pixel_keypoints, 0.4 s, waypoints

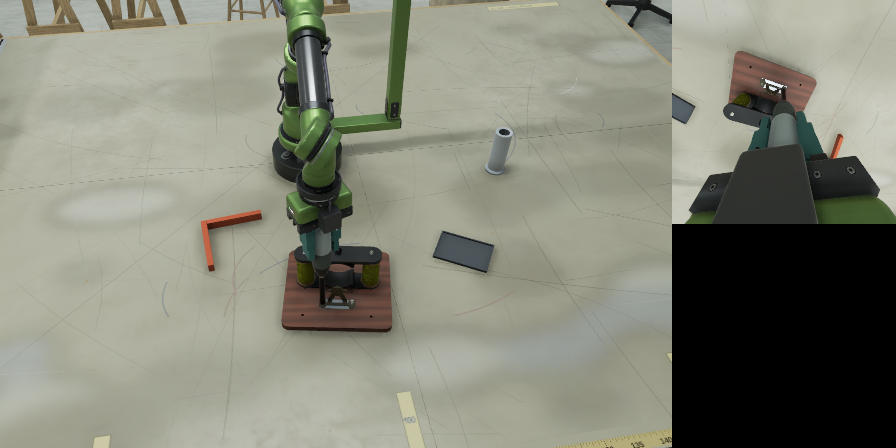R -26 37 956, 0 70 72, -88 34 -33, 35. Camera 1652, 0 -70 -72

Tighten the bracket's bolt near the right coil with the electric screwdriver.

R485410452498487456475502457
